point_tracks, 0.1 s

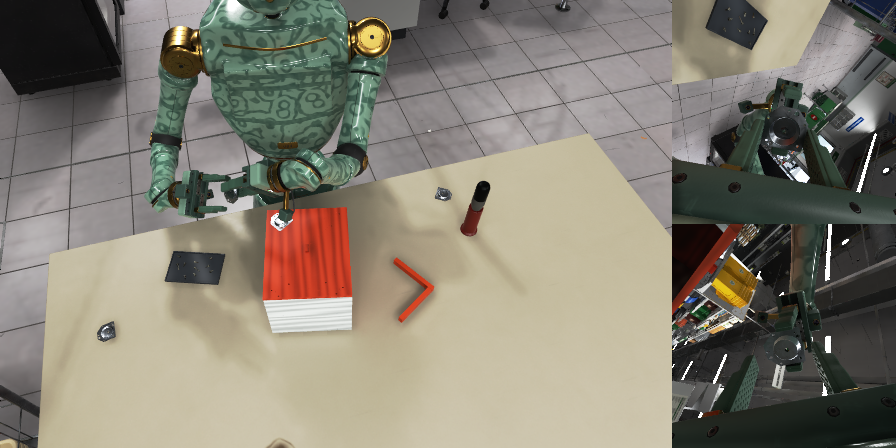R -268 -72 1201, 85 0 -53, 9 -99 14, 62. L -236 -80 1185, -85 17 50, -52 -17 -83, 46. Base. Camera 1219, -2 -58 -82
0: (186.0, 193.8, 1.264)
1: (219.3, 209.5, 1.195)
2: (223.5, 175.6, 1.207)
10: (274.2, 177.9, 1.125)
11: (223.4, 185.4, 1.158)
12: (242.9, 191.8, 1.212)
base: (0.000, 0.000, 0.000)

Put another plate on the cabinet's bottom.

0: (188.6, 194.2, 1.258)
1: (223.0, 209.9, 1.191)
2: (226.9, 175.8, 1.203)
10: (274.2, 177.9, 1.125)
11: (225.0, 186.0, 1.161)
12: (241.6, 191.4, 1.208)
